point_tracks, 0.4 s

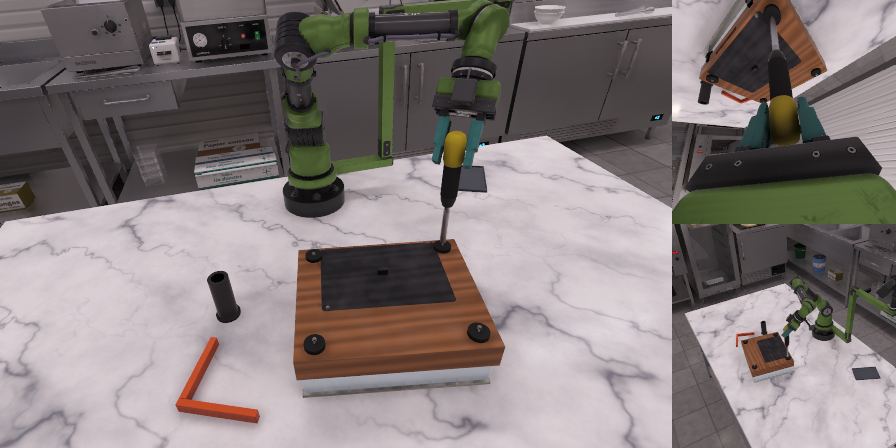R 190 -107 645, -22 97 5, 89 22 -39, 39. Camera 592, -5 -81 -58
0: (469.0, 84.2, 0.639)
1: (433.9, 154.5, 0.657)
2: (470.2, 160.1, 0.634)

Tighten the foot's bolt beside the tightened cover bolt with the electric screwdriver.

0: (469.3, 85.7, 0.641)
1: (437.1, 156.3, 0.656)
2: (467.2, 161.0, 0.637)
